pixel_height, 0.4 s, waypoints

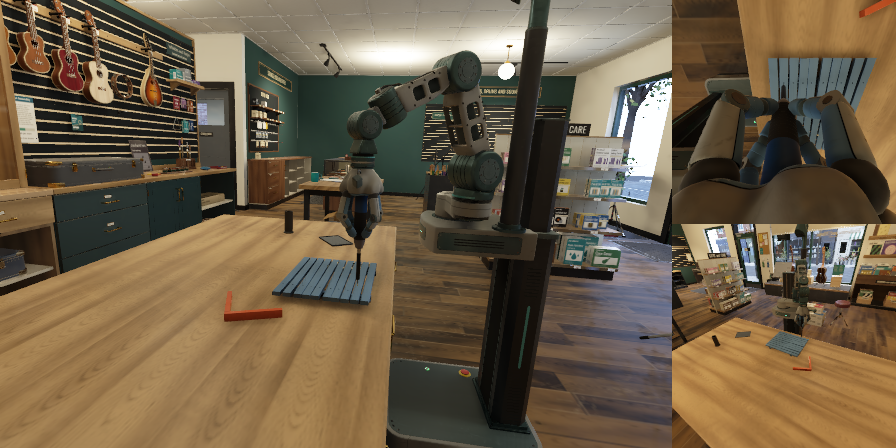R 68 207 887, 0 100 0, -57 0 82, 25, tips 0 -23 156, 22 0 156, 0 21 156, -22 0 156. Base. Camera 398, 1 21 98, 100 -4 0

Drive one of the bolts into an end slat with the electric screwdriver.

R359229193501500501485t500514493i473500484m500475486r528501483 B500500500
